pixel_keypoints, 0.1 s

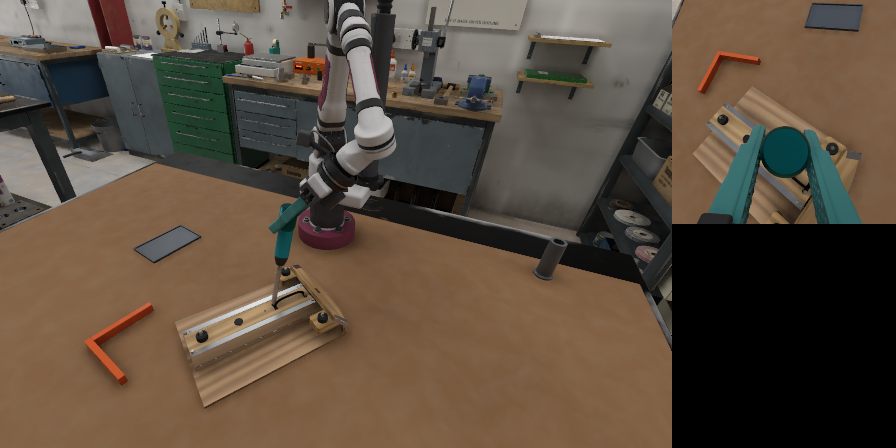R -104 -2 659, -69 56 46, 36 -29 89, 34. Camera 599, 4 -83 -55

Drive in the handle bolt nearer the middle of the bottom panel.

R487442501439504507451494494
